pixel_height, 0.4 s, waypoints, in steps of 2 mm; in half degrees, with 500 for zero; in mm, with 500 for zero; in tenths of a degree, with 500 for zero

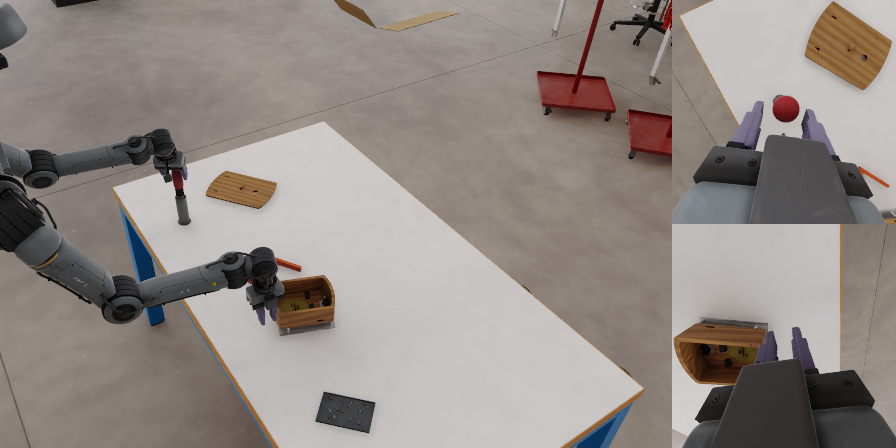R -158 1370 1222, 1 100 0, -88 1 -48, 24. L -517 1297 1798, 1 90 43, 100 0 -3, 56. Base. Camera 2277, 2 64 77, 100 -3 0

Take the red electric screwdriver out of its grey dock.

R266316453500500500500 L177180471500500500500 B500500500
